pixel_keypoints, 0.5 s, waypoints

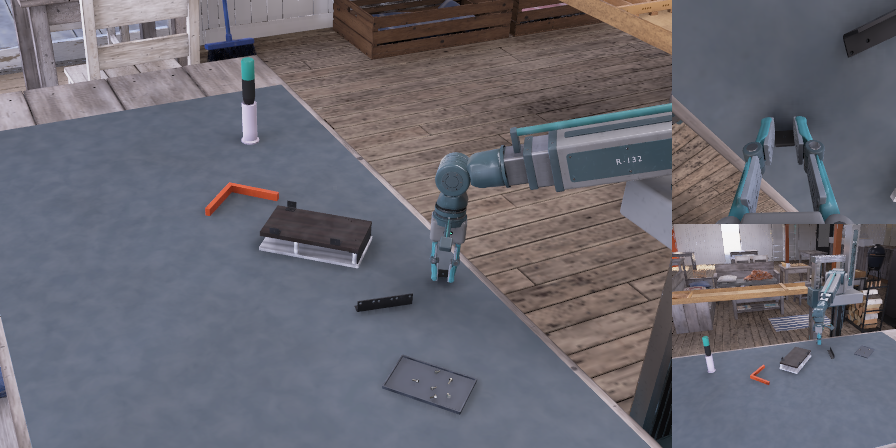R 225 102 1850, -4 88 47, -99 -10 10, 21. Base. Camera 1097, 2 -84 -54

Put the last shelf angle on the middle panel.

R609475535612560498596557498 B500500500
